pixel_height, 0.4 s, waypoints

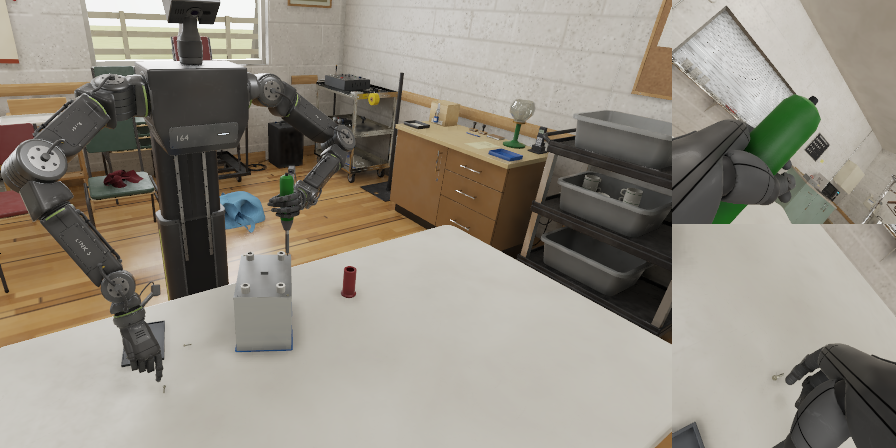R -384 750 753, -12 98 12, 70 17 -69, 48, tips 13 -2 104, 12 80 104, 6 37 63, -8 34 55, -18 33 50. L -142 451 1037, -76 -10 -64, -64 24 73, 0, tips 13 -45 102, 17 -64 105, 4 -38 104, -10 -50 102, -24 -50 91. Base. Camera 791, 2 44 90, 100 -5 0

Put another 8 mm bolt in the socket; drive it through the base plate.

R149364041500500500501t500500499i500499501m500500500r500500500l500500500 L271200338t499475485i500507500m501510495r500500500l501501500 B500500500
